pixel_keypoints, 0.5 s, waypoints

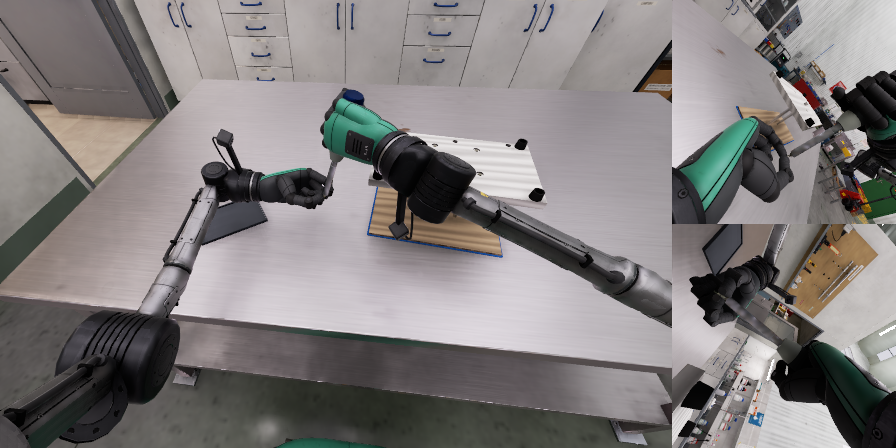R 21 -178 470, 4 -71 70, -99 -10 -3, 0, tips 35 64 103, 20 39 66, 6 37 66, -10 34 62, -22 32 59. L -17 -42 536, 74 53 -42, -67 50 -56, 0, tips 19 -40 106, 19 -53 107, 7 -45 63, -10 -43 56, -22 -42 51. Base. Head 7 39. Camera 491, -2 -66 -75

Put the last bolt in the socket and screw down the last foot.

R499391494527344496515340503t499500500i500508491m499508494r499508494l500507489 L447421499485469496494460502t501495497i501504497m500501501r500500500l500500500 B500500500 E496500
